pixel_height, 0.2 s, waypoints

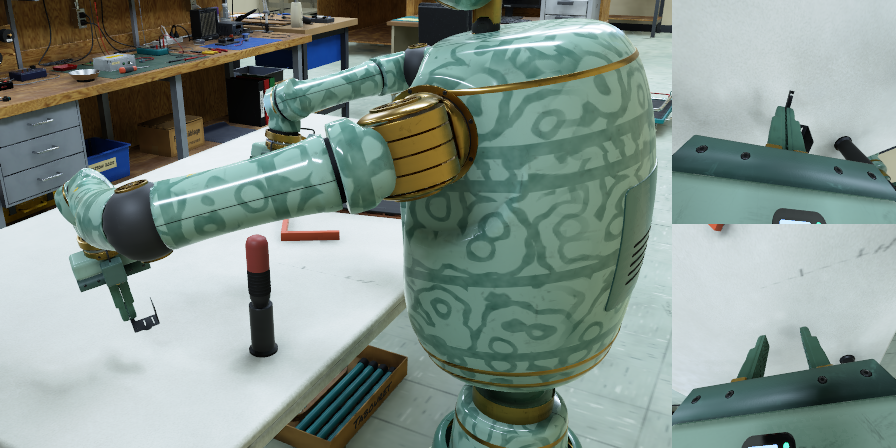R -133 506 1308, -18 98 -12, 85 9 -52, 45. L -352 574 1023, 13 99 11, 90 -16 41, 1. Base. Camera 648, -1 38 92, 100 2 0

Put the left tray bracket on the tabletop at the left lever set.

R272204157487514511500 L152294082506496489499
